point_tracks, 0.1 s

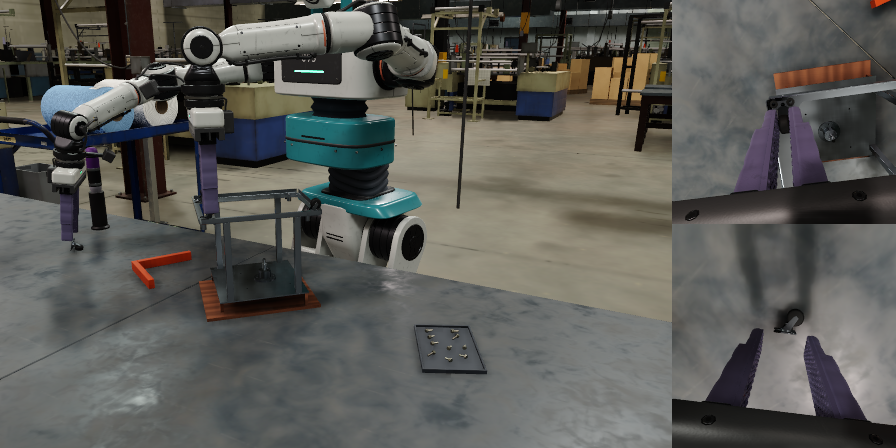R -642 18 1379, -15 93 33, 19 35 -92, 44. L -215 -33 981, 0 96 28, -30 -27 91, 12. Base. Camera 459, 0 -96 -29
0: (68.9, 182.9, 1.339)
1: (72.0, 225.7, 1.408)
2: (65.7, 235.4, 1.350)
10: (205.1, 133.6, 0.947)
11: (208.5, 201.6, 0.995)
12: (210.4, 206.0, 0.966)
base: (0.000, 0.000, 0.000)

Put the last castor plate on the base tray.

0: (68.4, 189.7, 1.344)
1: (71.7, 232.0, 1.413)
2: (65.1, 241.9, 1.354)
10: (205.2, 135.4, 0.948)
11: (208.9, 204.0, 0.991)
12: (210.1, 206.9, 0.972)
